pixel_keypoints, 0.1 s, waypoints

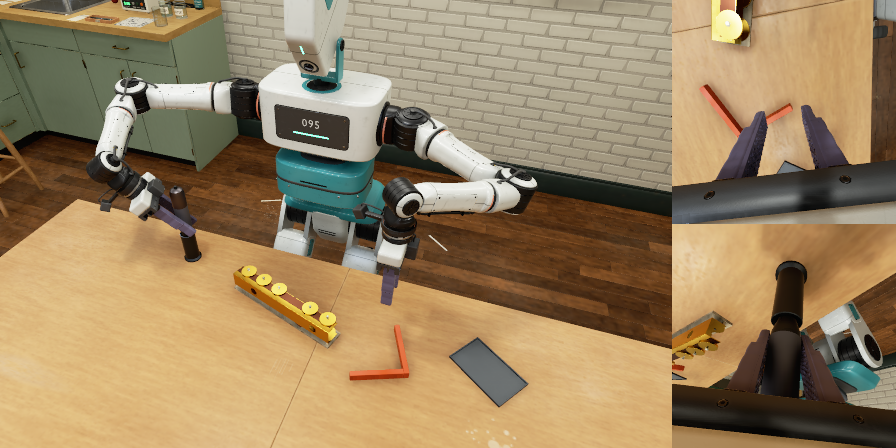R -395 5 1207, 59 54 60, -20 -63 75, 37. L 121 150 1000, -2 77 64, 34 -59 73, 45. Base. Camera 895, 2 -77 -64

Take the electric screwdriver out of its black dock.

R312434463349482468350466463 L558539500 B500500500
